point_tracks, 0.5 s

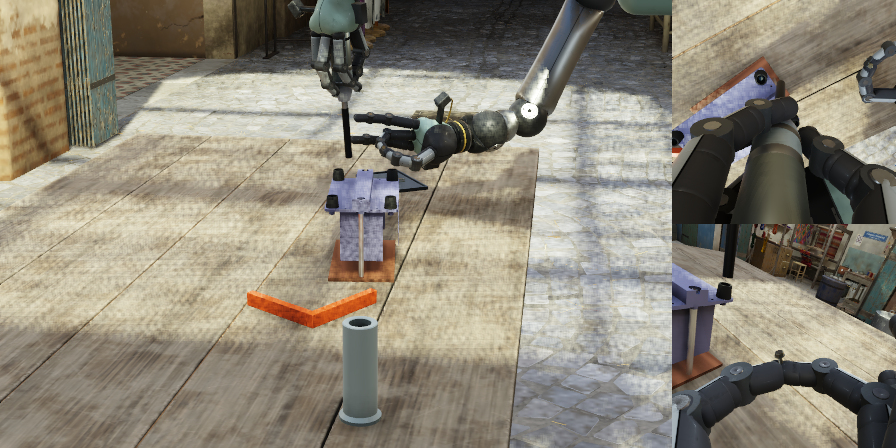R 80 -127 1931, -87 20 -46, -48 -58 66, 0, tips 0 -8 129, 23 79 144, 0 4 131, -23 79 144. L 14 -228 1763, 9 91 39, 65 -35 67, 24, tips 0 17 144, 23 0 146, 0 -25 147, -23 3 144. Camera 568, -1 -96 -29
0: (436.7, 139.9, 1.986)
1: (383.6, 153.9, 1.924)
2: (377.8, 147.8, 1.938)
3: (0.000, -0.008, 0.129)
4: (0.023, 0.079, 0.144)
5: (0.000, 0.004, 0.131)
6: (-0.023, 0.079, 0.144)
10: (337.2, 7.3, 1.716)
11: (352.8, 77.7, 1.778)
12: (334.9, 85.0, 1.748)
13: (0.000, 0.017, 0.144)
14: (0.023, 0.000, 0.146)
15: (0.000, -0.025, 0.147)
16: (-0.023, 0.003, 0.144)

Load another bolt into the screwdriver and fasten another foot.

0: (433.5, 149.6, 1.997)
1: (383.1, 154.2, 1.924)
2: (377.3, 148.2, 1.937)
3: (0.000, -0.003, 0.126)
4: (0.023, 0.079, 0.145)
5: (0.000, -0.004, 0.126)
6: (-0.023, 0.080, 0.144)
10: (316.2, 27.0, 1.709)
11: (349.4, 73.6, 1.799)
12: (340.1, 86.3, 1.788)
13: (0.000, -0.001, 0.137)
15: (0.000, 0.000, 0.138)
16: (-0.023, 0.004, 0.144)
